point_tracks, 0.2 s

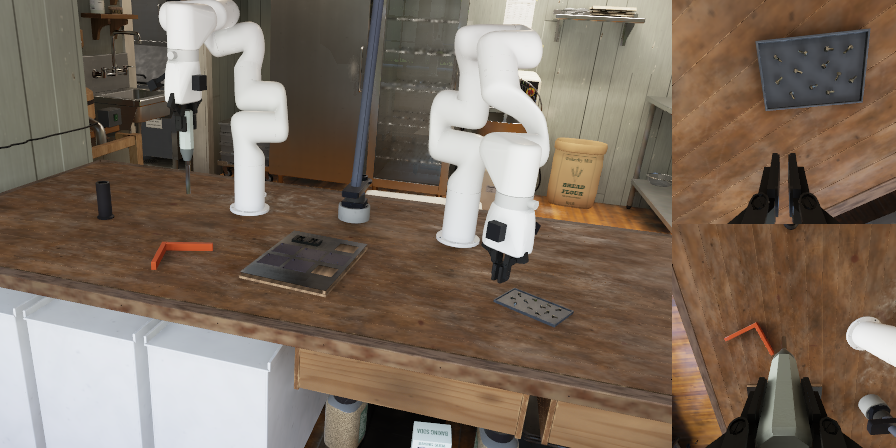R -386 -266 1457, -6 94 35, 36 -31 88, 34. L 358 100 1228, -6 93 36, 63 31 -71, 8. Camera 604, 5 -94 -35
0: (183.2, 71.8, 1.415)
1: (178.6, 121.3, 1.434)
2: (191.0, 118.2, 1.481)
10: (509.4, 217.2, 1.185)
11: (505.7, 271.4, 1.218)
12: (494.8, 266.6, 1.238)

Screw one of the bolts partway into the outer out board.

0: (197.8, 73.4, 1.397)
1: (197.9, 122.6, 1.430)
2: (201.2, 121.3, 1.448)
10: (523.8, 228.8, 1.182)
11: (520.8, 283.0, 1.214)
12: (508.7, 278.2, 1.233)
